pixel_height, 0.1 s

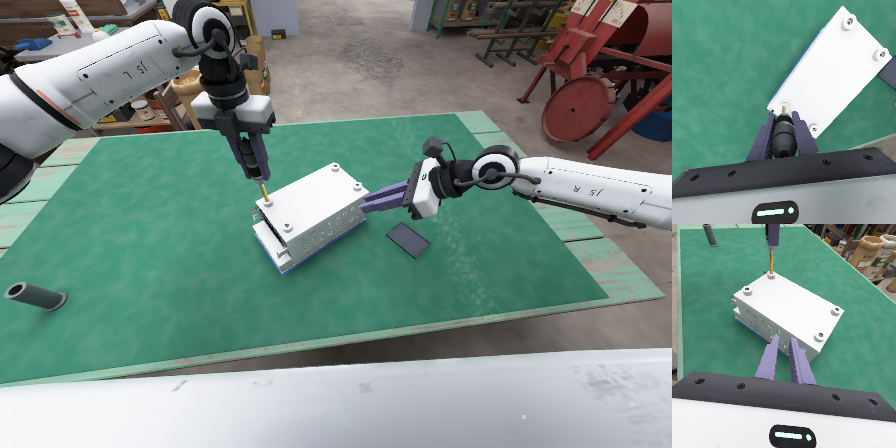R 79 413 360, -69 67 28, 37 0 93, 20. L -182 353 402, 0 100 0, 99 0 -13, 30. Base. Camera 592, 0 81 59, 100 0 0

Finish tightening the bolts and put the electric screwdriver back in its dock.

R367202178 L257173235500500500470 B500500500
